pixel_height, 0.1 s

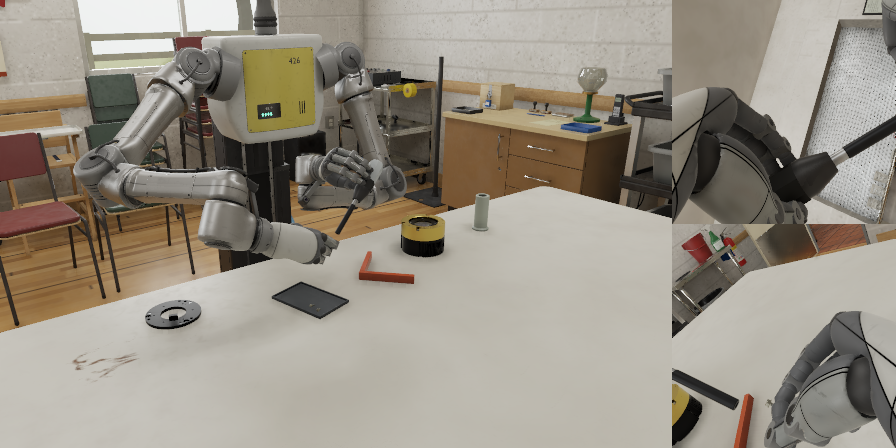R -33 423 1033, 36 45 82, 89 10 -45, 0, tips 19 45 122, 20 56 123, 7 48 68, -12 46 60. L 55 334 1161, 78 26 -57, 23 73 64, 27, tips 15 -29 134, 25 -72 135, 7 -72 135, -11 -71 131. Base. Camera 583, -1 35 94, 100 2 0

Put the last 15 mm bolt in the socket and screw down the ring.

R323243160t501508497i501495497m500500500r500500500 L363182249500500500485t496470490i498515495m499507498r501504499 B500500500
